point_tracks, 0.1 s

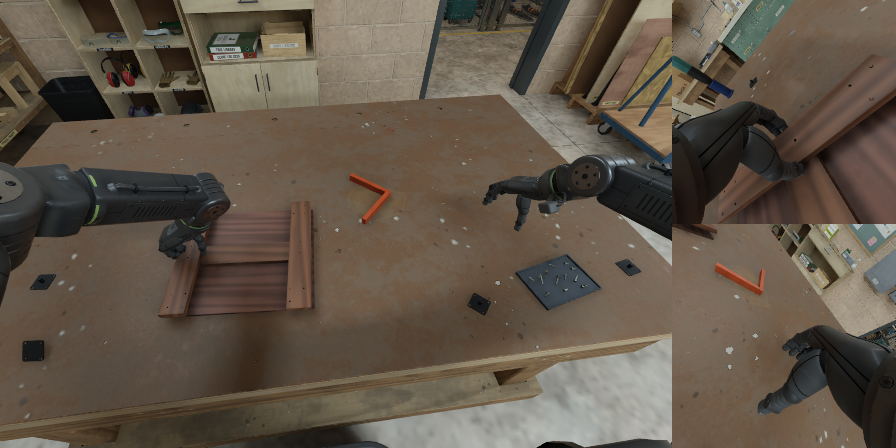R 369 -25 673, 0 65 76, -45 -68 58, 75, tips 12 -5 105, 18 83 106, 3 83 106, -10 84 102, -23 81 89. L -335 63 692, 1 67 74, 100 -5 4, 44, tips 13 -10 104, 20 -66 105, 5 -66 105, -9 -36 47, -18 -35 42. Base. Camera 595, 0 -65 -76
0: (527.6, 169.1, 0.582)
1: (518.6, 226.3, 0.645)
2: (485.5, 198.2, 0.700)
3: (0.012, -0.005, 0.105)
4: (0.018, 0.083, 0.106)
5: (0.003, 0.083, 0.106)
6: (-0.010, 0.084, 0.102)
7: (-0.023, 0.081, 0.089)
10: (166.0, 214.6, 0.603)
11: (202.4, 250.1, 0.693)
12: (174.1, 251.6, 0.691)
13: (0.013, -0.010, 0.104)
14: (0.020, -0.066, 0.105)
15: (0.005, -0.066, 0.105)
16: (-0.009, -0.036, 0.047)
17: (-0.018, -0.035, 0.042)
base: (0.000, 0.000, 0.000)

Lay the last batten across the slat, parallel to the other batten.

0: (527.6, 169.1, 0.582)
1: (518.7, 226.4, 0.645)
2: (485.5, 198.1, 0.700)
3: (0.012, -0.005, 0.104)
4: (0.018, 0.084, 0.106)
5: (0.003, 0.084, 0.106)
6: (-0.010, 0.085, 0.102)
7: (-0.023, 0.083, 0.088)
10: (166.7, 215.1, 0.604)
11: (199.6, 250.6, 0.694)
12: (177.9, 251.7, 0.692)
13: (0.016, -0.043, 0.095)
14: (0.018, -0.049, 0.102)
15: (0.005, -0.050, 0.099)
17: (-0.017, -0.035, 0.043)
